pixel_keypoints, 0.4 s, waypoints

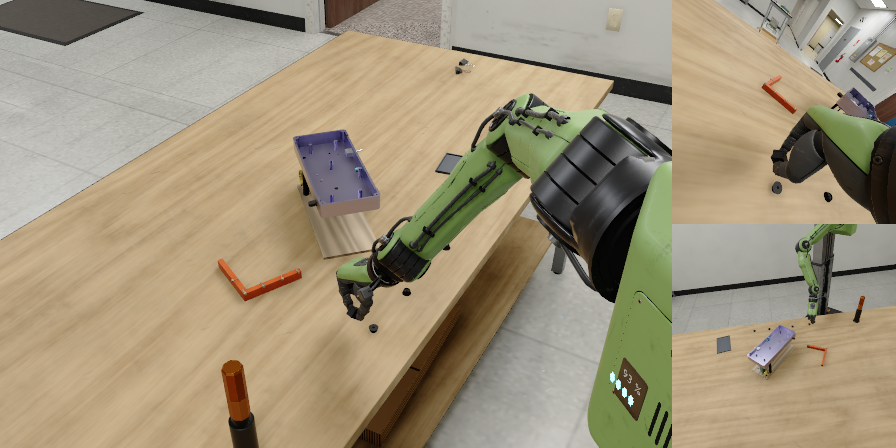R 36 158 1292, 1 78 62, -62 -48 62, 3, tips 16 33 124, 17 56 126, 6 45 63, -11 43 56. Base. Camera 937, -4 -81 -58

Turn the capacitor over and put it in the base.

R511560493514636495507628492t500508498i501492497m500500500r500499500 B500500501
